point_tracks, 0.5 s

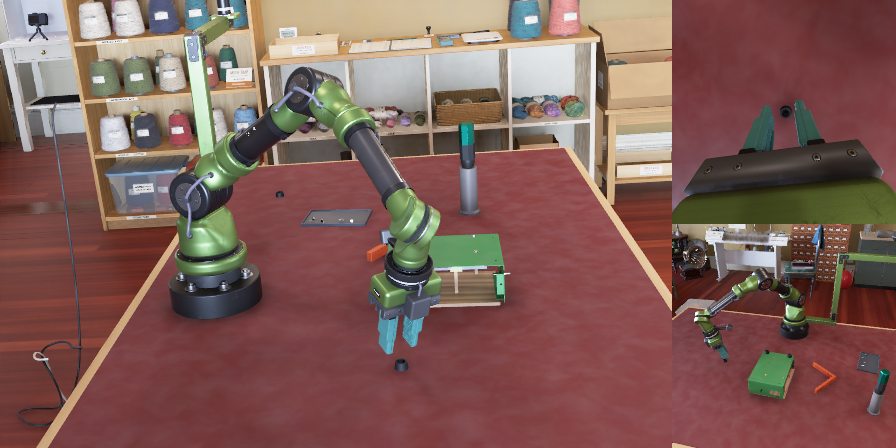R 95 175 1363, -6 81 58, 89 -22 40, 32. Camera 680, -8 -94 -34
0: (405.9, 276.9, 1.292)
1: (382.6, 342.4, 1.352)
2: (411.8, 333.3, 1.373)

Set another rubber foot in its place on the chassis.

0: (405.6, 278.9, 1.295)
1: (382.4, 344.1, 1.355)
2: (411.6, 335.1, 1.375)
